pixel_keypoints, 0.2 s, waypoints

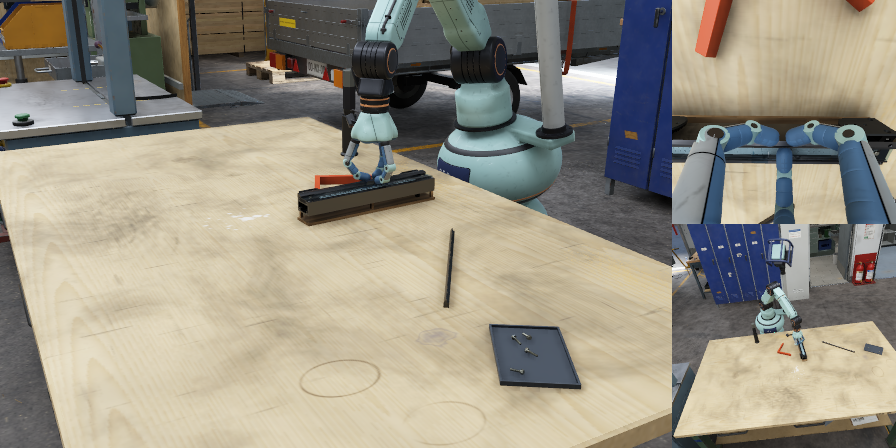R 80 -90 1525, 1 94 33, 100 -2 2, 13, tips 0 -15 131, 11 5 131, -14 9 133. Base. Camera 489, -1 -94 -34

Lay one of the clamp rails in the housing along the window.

R537351500532435500541435500t500501500i497500498m505496497 B500500500
